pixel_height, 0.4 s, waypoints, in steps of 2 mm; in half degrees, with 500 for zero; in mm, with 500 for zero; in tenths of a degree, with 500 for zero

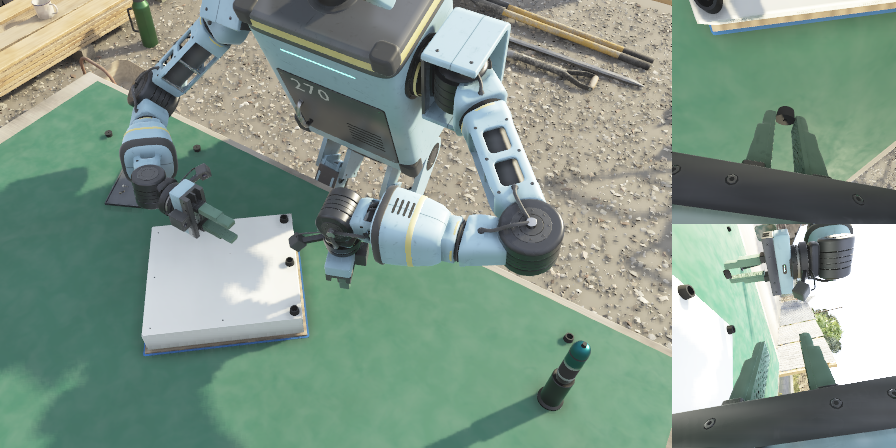R -207 876 738, 84 0 -55, 0 -100 0, 33. L 20 965 689, 6 100 8, 21 -9 97, 18. Base. Camera 1819, 0 76 65, 100 0 0

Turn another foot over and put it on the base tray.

R232232471500500500500 L320269438511508532482 B500500500
